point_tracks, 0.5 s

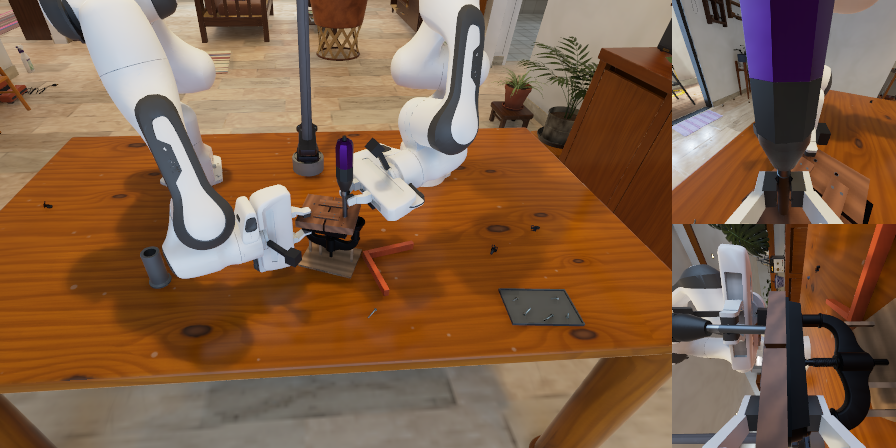R -67 -5 859, 89 -28 36, -1 78 62, 34. L 27 -58 817, -88 40 -27, -47 -60 65, 11. Camera 669, 1 -78 -63
0: (250.8, 236.8, 0.815)
1: (303.5, 210.8, 0.842)
2: (304.5, 230.2, 0.875)
10: (396.5, 173.6, 0.849)
11: (344.5, 191.0, 0.827)
12: (351.8, 199.2, 0.807)

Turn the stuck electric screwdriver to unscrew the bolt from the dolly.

0: (251.1, 237.0, 0.814)
1: (304.2, 217.4, 0.852)
2: (304.5, 224.6, 0.864)
10: (394.2, 173.5, 0.850)
11: (343.5, 191.9, 0.824)
12: (348.3, 197.2, 0.811)
